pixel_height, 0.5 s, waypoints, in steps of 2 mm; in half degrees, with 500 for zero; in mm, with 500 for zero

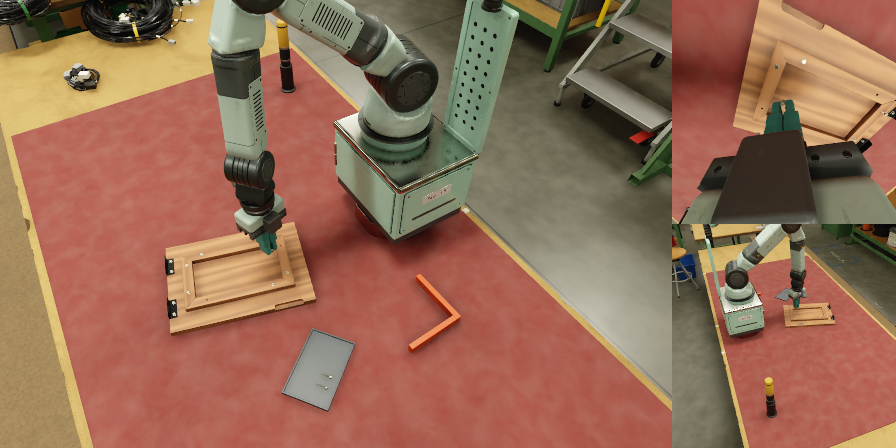R -157 846 671, 4 100 -4, -67 0 -74, 6. Camera 1690, -1 76 65, 100 1 0

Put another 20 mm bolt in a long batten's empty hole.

R262231412480511481494
